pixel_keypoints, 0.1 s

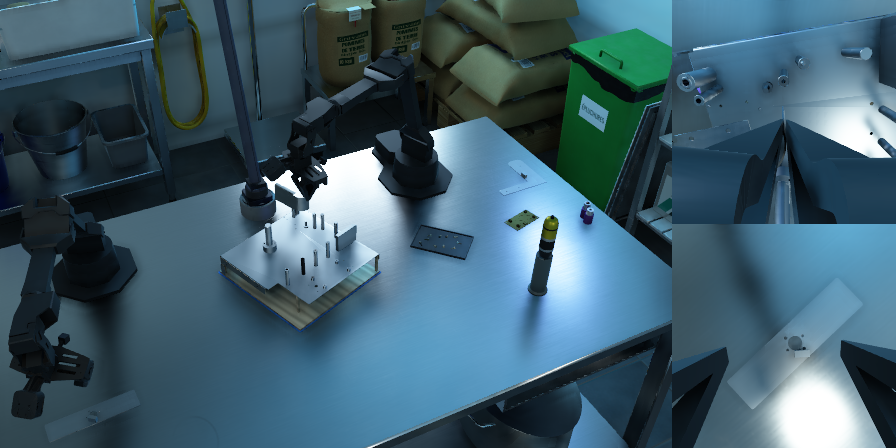R -526 307 1513, 9 50 86, 98 11 -17, 66. L -73 -67 1895, 1 78 63, 55 52 -65, 1. Camera 1308, -1 -78 -63

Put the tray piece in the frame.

R211698500218724500255733500 L468400502472462503469457500
